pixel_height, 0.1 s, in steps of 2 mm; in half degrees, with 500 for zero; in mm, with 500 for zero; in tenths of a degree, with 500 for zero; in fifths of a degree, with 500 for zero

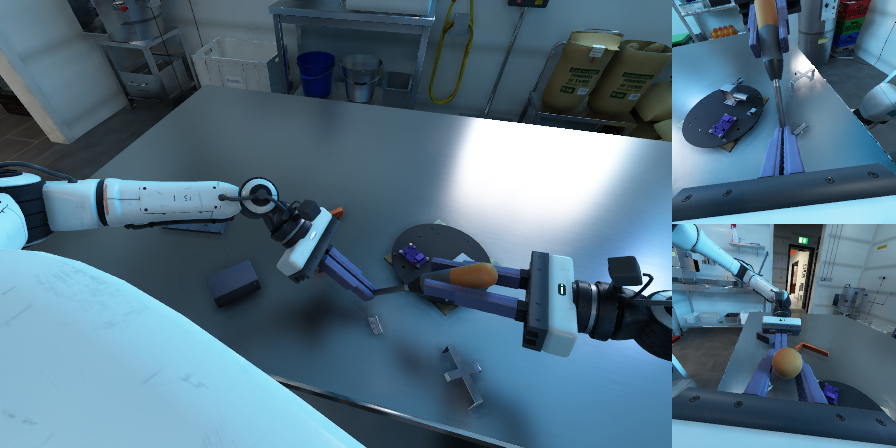R 151 401 260, -87 26 42, 45 6 89, 34. L 57 511 299, 72 63 -30, -38 0 -92, 3. Base. Head 33 47. Camera 1318, 0 74 68, 100 0 0

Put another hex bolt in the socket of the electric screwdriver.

R433276457500500500466 L368290405500500498503 B500500500 E499500
